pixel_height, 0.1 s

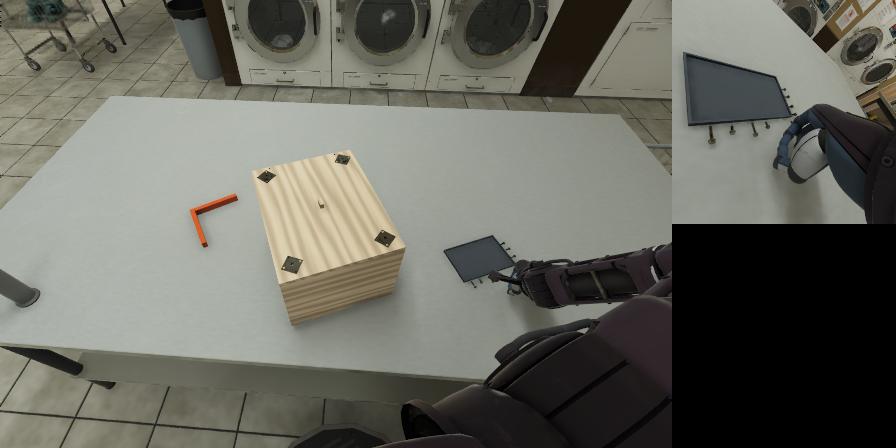R 405 670 346, 0 100 0, 52 0 86, 0, tips 15 34 90, 16 45 91, 6 37 55, -8 35 50, -18 34 45. Base. Head -26 51. Camera 684, 0 78 62, 100 0 0

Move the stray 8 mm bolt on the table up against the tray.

R510283016500512500500t500501499i500497498m500500500r500499500l501500500 B500500500 E501500
